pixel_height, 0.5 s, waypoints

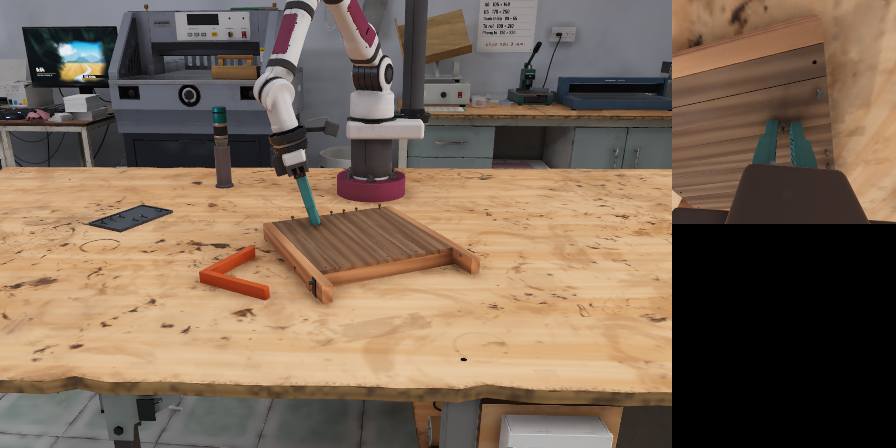R -44 336 1014, 27 96 3, -8 -1 100, 12. Camera 384, 0 33 94, 100 1 0

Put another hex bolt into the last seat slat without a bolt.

R310211057502498469500
